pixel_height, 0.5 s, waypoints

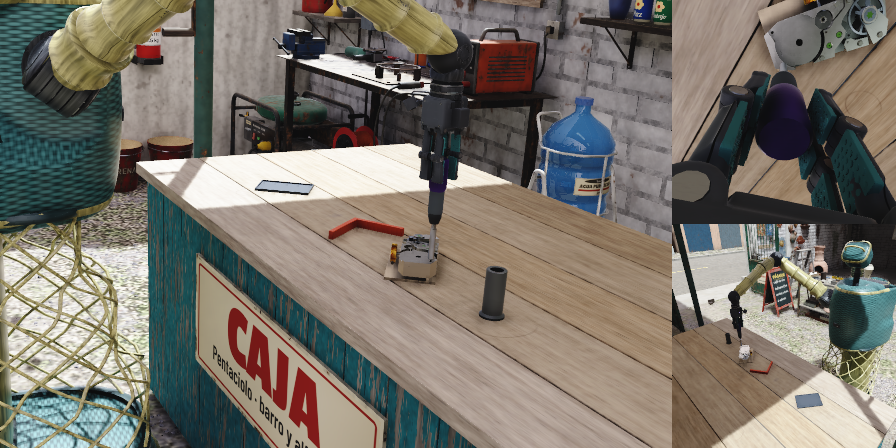R 226 410 1684, 0 100 0, 68 0 73, 35. Base. Camera 643, 2 30 95, 100 -6 0

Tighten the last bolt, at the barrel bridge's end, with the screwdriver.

R438172230500500500490 B500500500
